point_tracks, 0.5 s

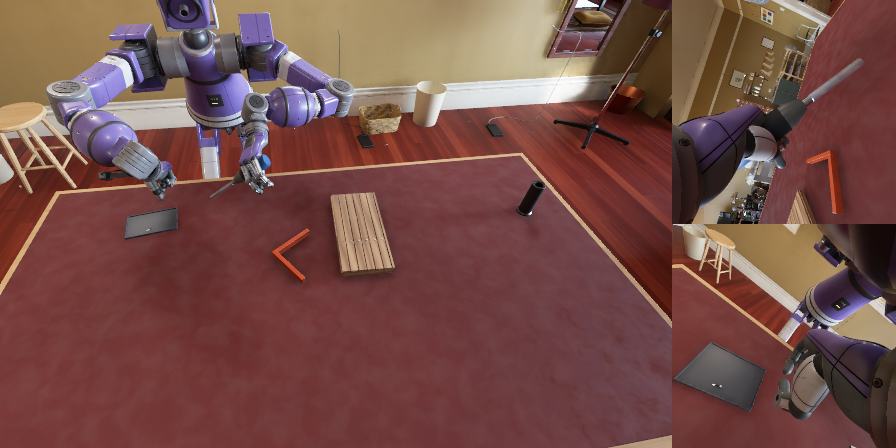R -493 -84 985, -1 69 73, -21 -71 67, 2, tips 17 34 106, 18 60 108, 7 43 74, -10 40 66. L -192 -106 940, 45 85 27, 35 -44 82, 0, tips 19 -68 114, 22 -74 125, 5 -42 121, -13 -61 121. Base. Camera 789, 2 -68 -73
0: (147.5, 159.6, 0.898)
1: (163.1, 196.4, 0.978)
2: (164.1, 191.3, 0.992)
3: (0.017, 0.034, 0.106)
4: (0.018, 0.060, 0.108)
5: (0.007, 0.043, 0.074)
6: (-0.010, 0.040, 0.066)
10: (242.2, 144.2, 0.908)
11: (266.9, 183.0, 0.948)
12: (263.1, 185.5, 0.932)
13: (0.019, -0.068, 0.114)
14: (0.022, -0.074, 0.125)
15: (0.005, -0.042, 0.121)
16: (-0.013, -0.061, 0.121)
base: (0.000, 0.000, 0.000)

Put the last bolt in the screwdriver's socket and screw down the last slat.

0: (147.3, 159.6, 0.898)
1: (163.0, 196.4, 0.978)
2: (163.9, 191.3, 0.992)
5: (0.007, 0.043, 0.075)
10: (242.0, 143.9, 0.907)
11: (266.6, 182.7, 0.948)
12: (262.8, 185.3, 0.931)
13: (0.022, -0.088, 0.099)
14: (0.021, -0.063, 0.123)
15: (0.005, -0.036, 0.118)
base: (-0.004, -0.078, 0.099)
